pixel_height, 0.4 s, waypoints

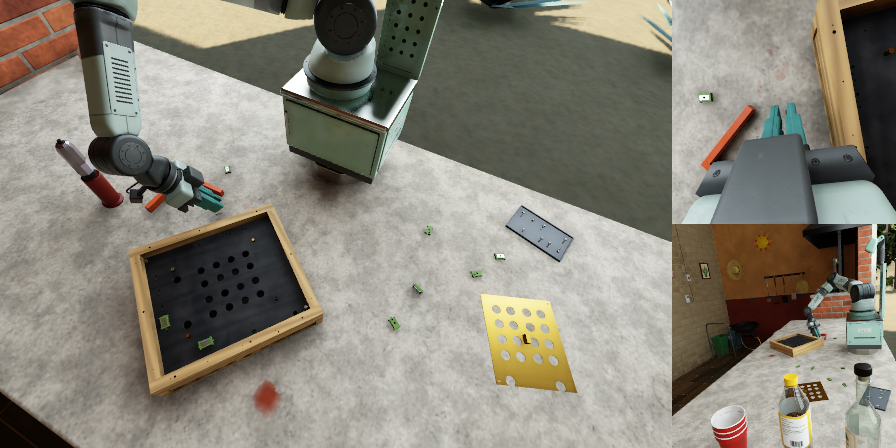R -252 600 436, 45 87 20, 41 0 -91, 10. Camera 644, 5 84 54, 100 -6 0

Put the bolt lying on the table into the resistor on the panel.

R214209022517504460500
